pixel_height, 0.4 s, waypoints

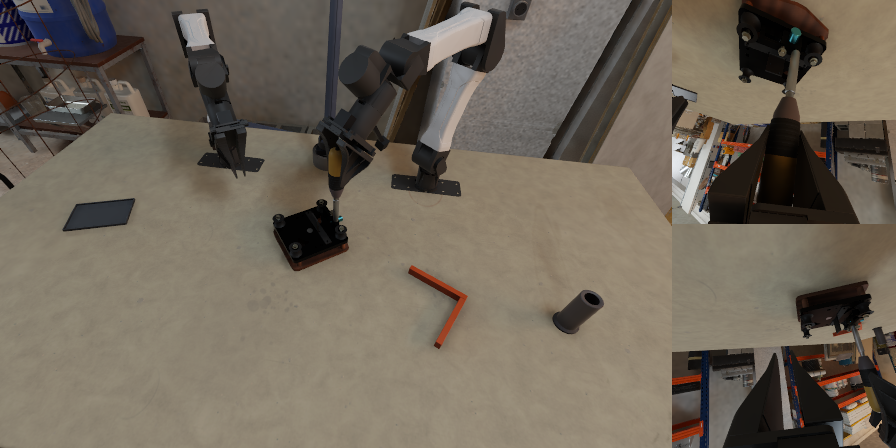R -223 486 626, 34 63 -69, 90 1 44, 16. L 11 431 541, -56 70 -44, 62 0 -78, 34. Camera 618, 1 73 69, 100 -1 0

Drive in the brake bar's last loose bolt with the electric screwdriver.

R239172132500500500500 L338176190500500500490
